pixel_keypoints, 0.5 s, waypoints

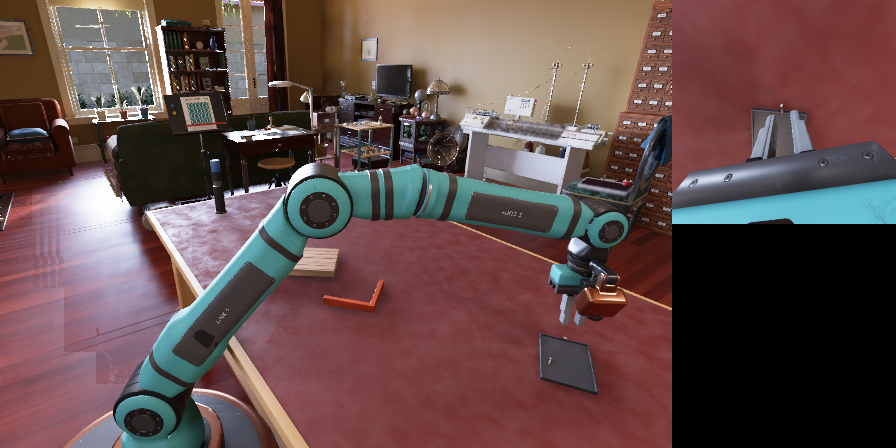R 516 206 858, 1 93 37, 99 3 -10, 20. Base. Camera 578, 0 -92 -38

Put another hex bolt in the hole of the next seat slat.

R740580518718647523738652516 B500500500
